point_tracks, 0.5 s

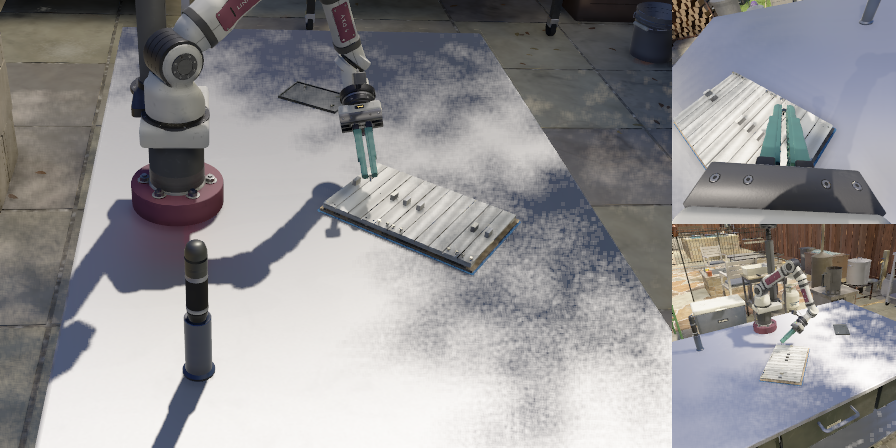R 62 -99 1660, 12 90 -41, -99 15 4, 6. Camera 925, 7 -83 -56
0: (359.7, 114.6, 1.709)
1: (375.0, 168.7, 1.660)
2: (361.2, 170.8, 1.661)

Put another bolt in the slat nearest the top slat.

0: (369.4, 146.1, 1.686)
1: (380.0, 201.8, 1.633)
2: (369.2, 201.7, 1.630)
